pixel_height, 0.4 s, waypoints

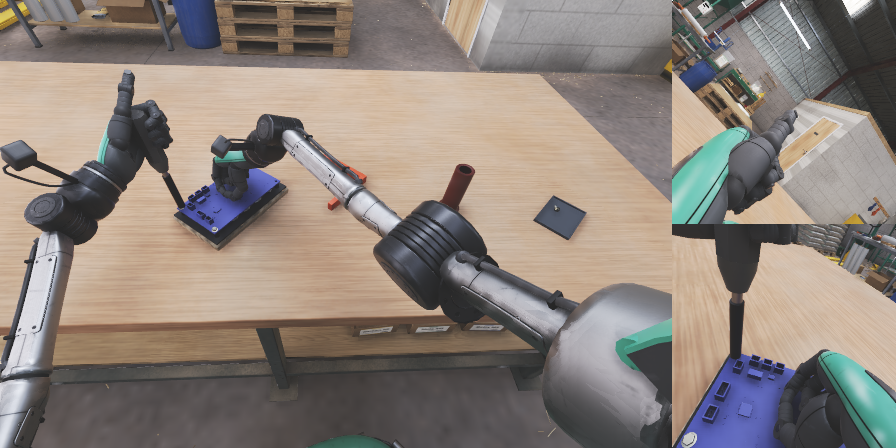R -213 485 477, -23 94 -25, -74 0 67, 0, tips 17 42 106, 19 52 107, 7 45 63, -10 43 56, -22 42 51. L -241 280 460, 87 -14 47, 48 18 -86, 0, tips 67 -94 80, 22 -39 74, 5 -34 69, -11 -32 67, -29 -43 74. Base. Head -18 42. Camera 517, 3 76 65, 100 -4 0

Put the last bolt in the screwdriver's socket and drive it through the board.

R226197031500500500500t504518488i504484489m500500500r500500499l501500501 L176111242499500500501t498499500i500500497m500498496r500497496l500500499 B500500500
